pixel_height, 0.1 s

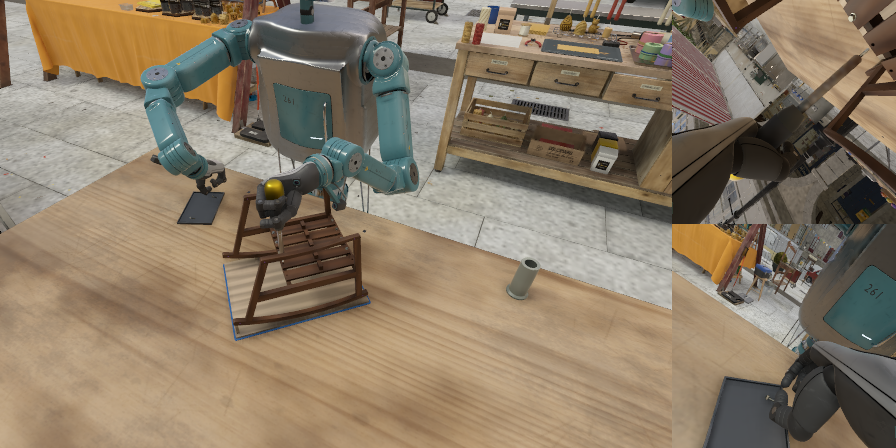R -356 645 909, -12 98 13, 50 -6 87, 0, tips 18 36 106, 19 58 108, 6 43 74. L -107 406 483, -11 2 -99, 99 1 -11, 0, tips 35 -63 103, 20 -36 69, 6 -35 68. Base. Camera 678, 1 65 76, 100 -1 0

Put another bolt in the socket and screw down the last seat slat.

R212189033t500500500i500500500m500500500 L268221270500500500500t499498499i502490486m500488490
